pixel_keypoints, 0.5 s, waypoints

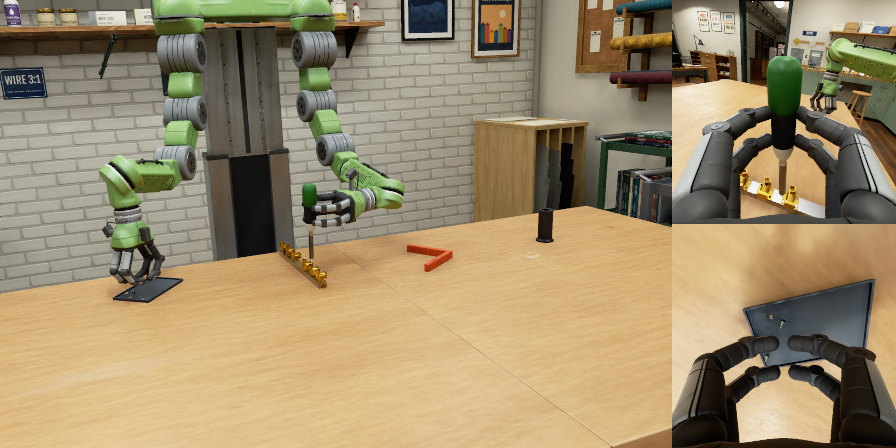R -455 137 1364, 10 97 22, 47 -25 85, 7, tips 18 -12 130, 18 12 130, -18 12 131, -18 -12 131. L -58 -26 1407, -79 21 -58, -62 -26 74, 21, tips 19 18 145, 18 -19 145, -18 -19 145, -18 19 145. Base. Camera 1242, -5 -97 -25

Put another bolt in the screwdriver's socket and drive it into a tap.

R297520502303596504310591500t500500500i500500500m500500500r500499500 L513468500472480496478484504t500469483i498543473m498543473r498456470 B500500500
